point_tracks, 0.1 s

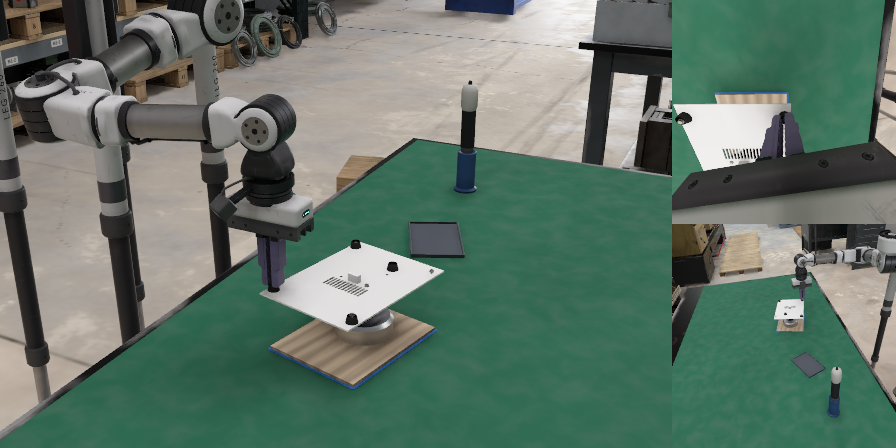R -88 73 1203, 1 91 41, -89 -18 43, 5. Base. Camera 670, -1 -92 -40
0: (268.4, 196.0, 1.154)
1: (279.8, 276.8, 1.198)
2: (264.6, 273.2, 1.208)
base: (0.000, 0.000, 0.000)

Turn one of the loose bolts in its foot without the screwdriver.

0: (268.4, 196.0, 1.154)
1: (280.2, 276.9, 1.198)
2: (264.3, 273.1, 1.209)
